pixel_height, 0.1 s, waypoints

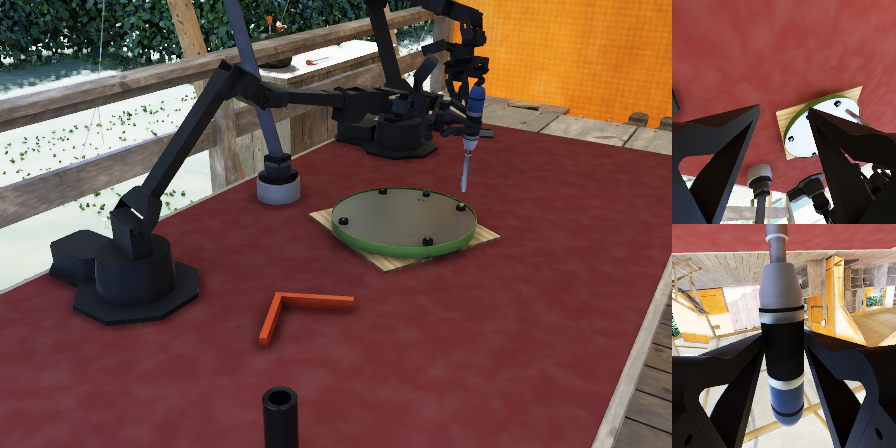R 279 369 1245, 96 16 -25, 26 -8 96, 31. L 301 399 1506, -8 94 -34, 31 -30 -90, 44. Camera 589, 0 43 90, 100 0 0

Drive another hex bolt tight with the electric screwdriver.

R475123219499500501495 L461104190500500500500
